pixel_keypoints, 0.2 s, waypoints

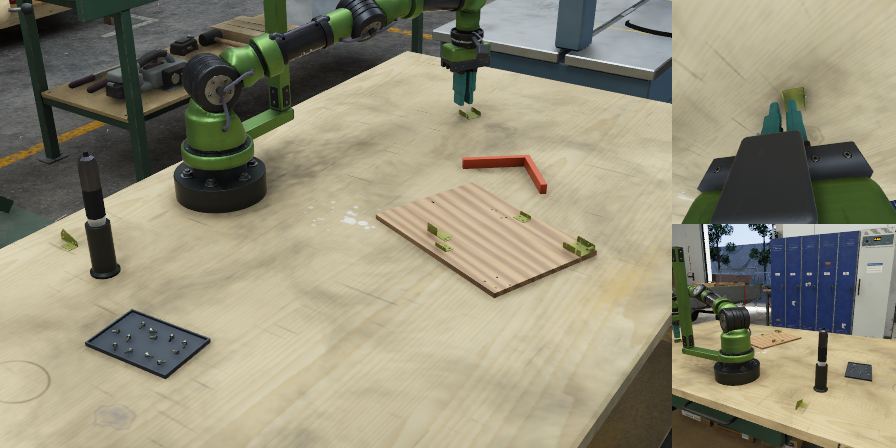R 280 -277 1946, 2 87 49, 91 -22 36, 12. Camera 1503, -2 -88 -48

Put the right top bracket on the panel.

R628237502
